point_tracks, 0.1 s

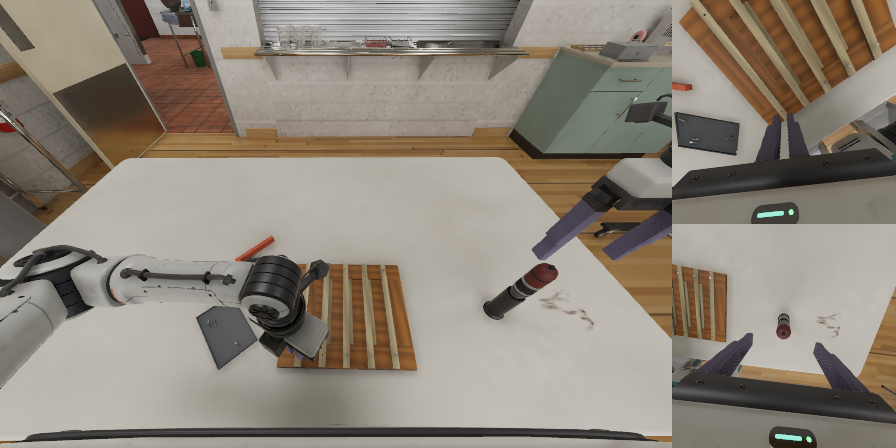R 413 46 381, 0 67 75, 100 0 0, 114. L -80 257 461, -1 70 72, 87 35 -33, 12. Base. Head 0 48. Camera 589, 0 -67 -74
0: (653.2, 196.6, 0.291)
1: (539.0, 249.8, 0.381)
2: (617.7, 249.9, 0.381)
10: (287.8, 326.4, 0.375)
11: (302.5, 352.0, 0.456)
12: (289.8, 343.7, 0.467)
base: (0.000, 0.000, 0.000)
head: (-0.001, 0.838)

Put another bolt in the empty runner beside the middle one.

0: (653.1, 196.6, 0.291)
1: (538.9, 249.8, 0.381)
2: (617.6, 249.9, 0.381)
10: (281.4, 318.5, 0.385)
11: (295.6, 349.3, 0.460)
12: (281.6, 343.9, 0.467)
